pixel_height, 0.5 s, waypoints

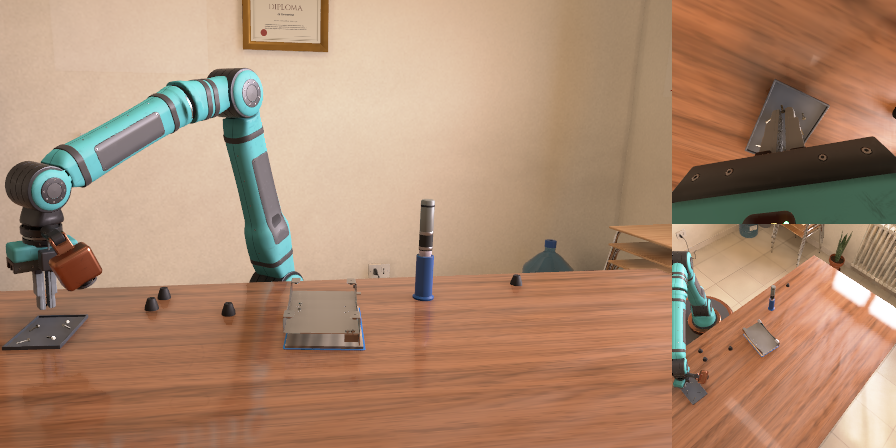R -547 370 1002, -6 100 6, 72 1 70, 6. Base. Camera 418, 0 21 98, 100 -2 0

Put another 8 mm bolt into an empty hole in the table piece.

R149289074473468463494 B500500500
